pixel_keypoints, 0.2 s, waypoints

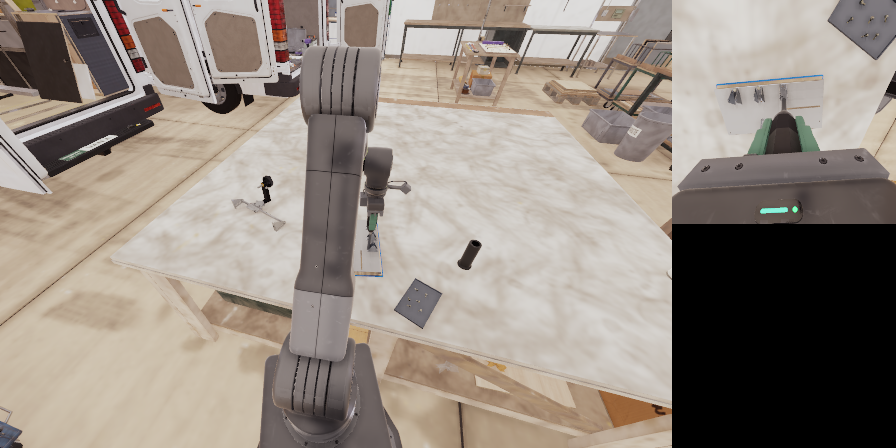R 119 -6 849, 0 74 68, -4 68 -73, 32. Base. Camera 736, 0 -73 -68

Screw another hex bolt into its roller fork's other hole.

R538453501534490498535503507 B500500500
